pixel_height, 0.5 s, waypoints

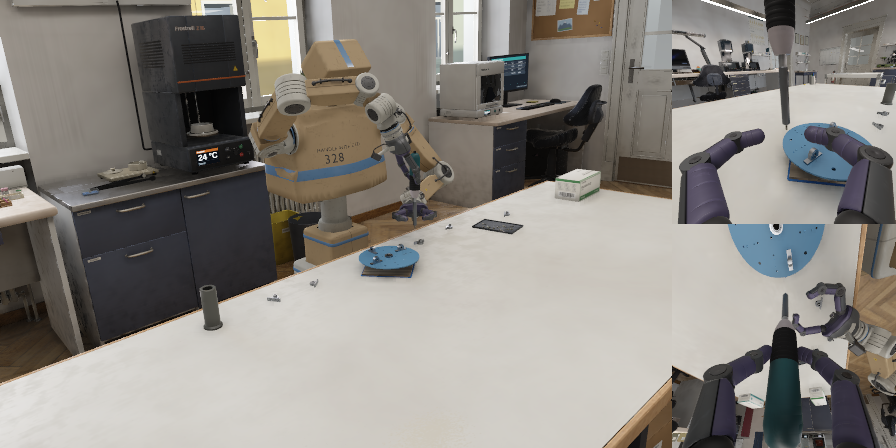R 205 385 1582, 39 91 15, -33 -1 94, 24, tips 0 -20 145, 0 21 146. L 212 524 1618, -9 -1 -100, -100 0 9, 41, tips 0 30 132, 0 -28 131. Base. Camera 643, -2 31 95, 100 7 0

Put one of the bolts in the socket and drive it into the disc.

R393191234499499499485t500527487i500459475 L393212159500496500503t500500499i500498500 B500500500
